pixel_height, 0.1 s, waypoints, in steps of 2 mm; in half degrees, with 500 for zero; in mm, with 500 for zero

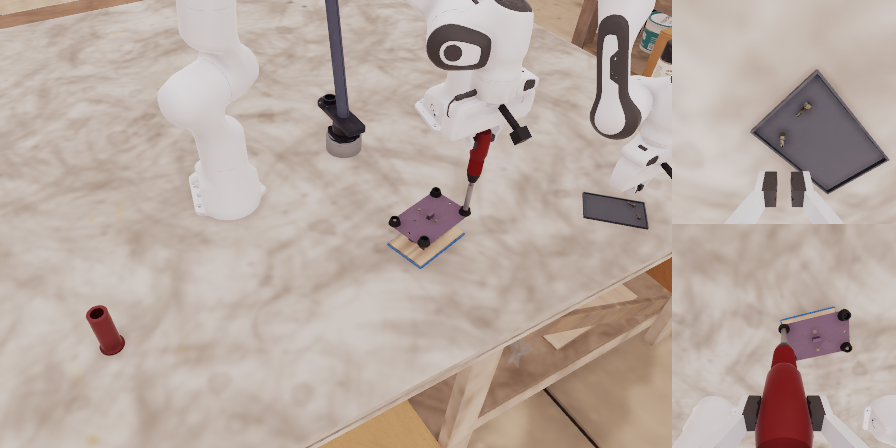R 296 669 932, 0 100 0, -88 -1 -48, 37. L 732 885 1033, 0 100 0, -87 0 -50, 11. Camera 1705, 0 70 72, 100 0 0

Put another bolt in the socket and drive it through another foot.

R480140516499501498490 L636186410500500501500
